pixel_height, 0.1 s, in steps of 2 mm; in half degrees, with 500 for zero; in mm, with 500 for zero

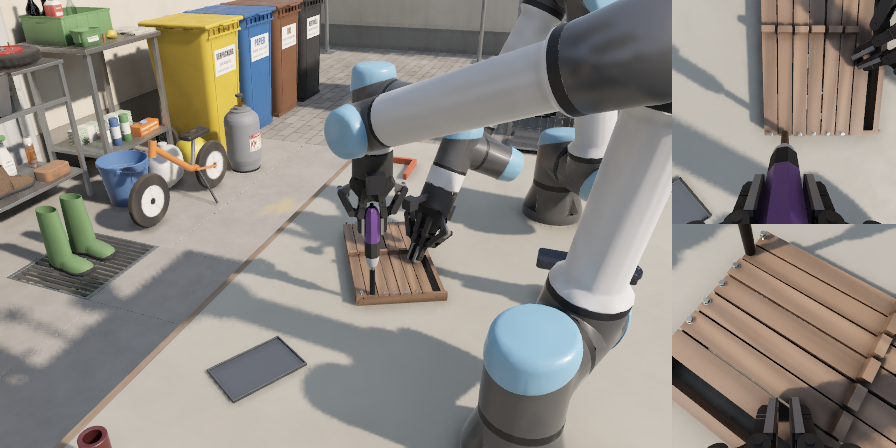R 169 641 1080, -35 90 -27, -61 0 79, 9. L 60 506 958, 1 100 -1, 100 -1 8, 29. Camera 1454, -1 47 88, 100 2 0

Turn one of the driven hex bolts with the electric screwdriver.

R416253402500500499501 L371224471501500501490
